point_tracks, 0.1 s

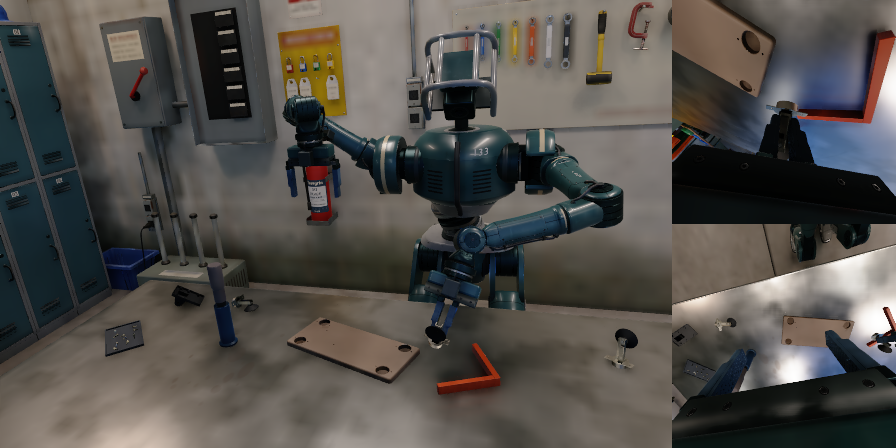R -53 -82 1257, 9 94 32, 93 3 -35, 110. L 221 232 1055, -34 94 -7, 88 29 -37, 13. Base. Camera 677, -10 -94 -32
0: (309.3, 144.8, 1.219)
1: (291.6, 191.1, 1.280)
2: (338.1, 191.3, 1.234)
10: (455.3, 277.9, 1.064)
11: (444.7, 333.3, 1.049)
12: (429.9, 327.5, 1.061)
base: (0.000, 0.000, 0.000)

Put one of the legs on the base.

0: (309.2, 144.8, 1.219)
1: (291.6, 191.1, 1.281)
2: (338.1, 191.2, 1.234)
10: (430.7, 281.6, 1.078)
11: (417.6, 335.4, 1.055)
12: (409.1, 332.3, 1.064)
